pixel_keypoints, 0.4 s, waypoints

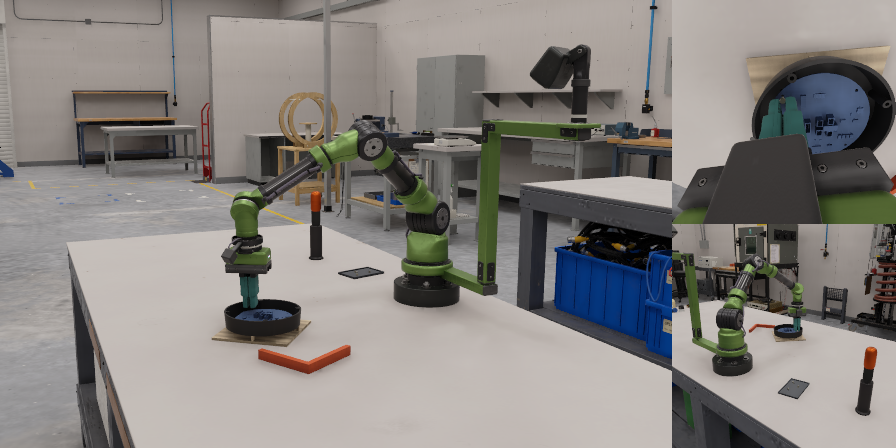R -195 176 1634, 2 97 23, 99 2 -16, 6. Camera 513, 0 -98 -17

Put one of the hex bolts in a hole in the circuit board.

R412541501410616501418617502
